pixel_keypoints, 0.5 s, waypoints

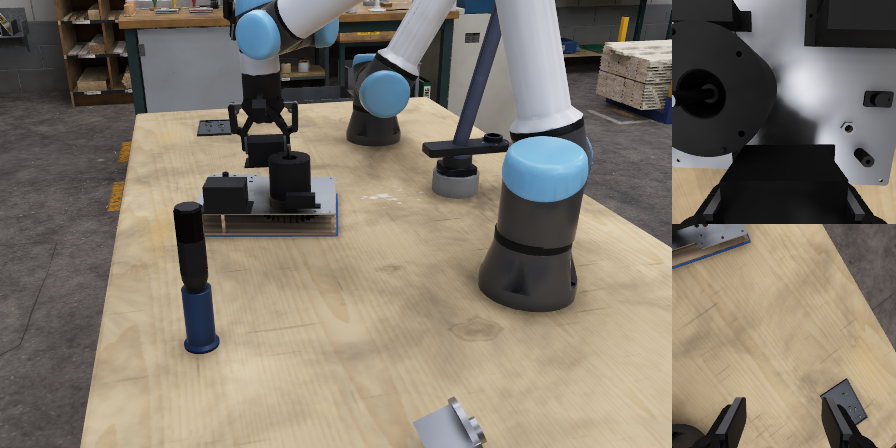R -208 -445 1482, -17 90 41, -92 -30 27, 60. L -142 -162 1284, 2 89 45, -100 3 -2, 70. Camera 510, 0 -91 -41

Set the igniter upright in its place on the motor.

R406138529423212526395209532 L431311514414397511452398510
